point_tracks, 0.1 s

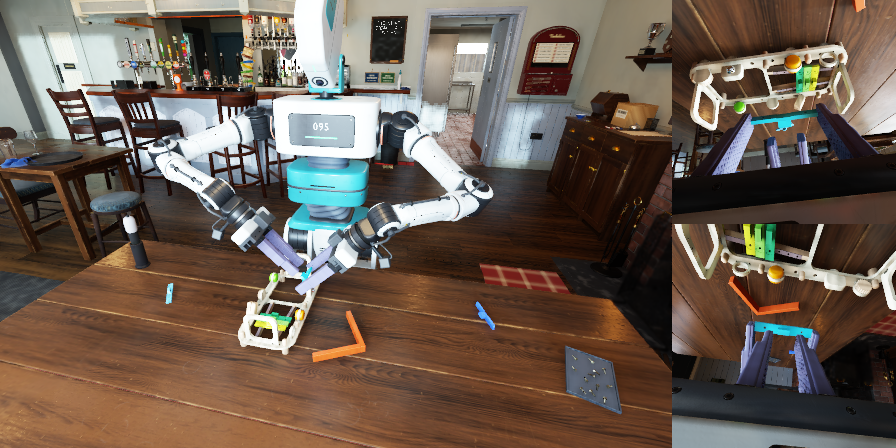R -105 107 823, 69 69 20, 19 -44 88, 32. L -74 137 829, -70 57 43, -19 44 -88, 91. Base. Camera 644, 1 -89 -45
0: (260.0, 232.6, 0.800)
1: (291.2, 270.4, 0.801)
2: (297.3, 259.3, 0.846)
10: (339.1, 251.2, 0.777)
11: (300.5, 288.9, 0.781)
12: (311.9, 263.9, 0.878)
base: (0.000, 0.000, 0.000)

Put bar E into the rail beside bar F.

0: (260.9, 233.8, 0.800)
1: (292.1, 271.5, 0.801)
2: (298.2, 260.4, 0.847)
10: (339.1, 251.1, 0.777)
11: (301.1, 287.6, 0.785)
12: (311.4, 264.9, 0.874)
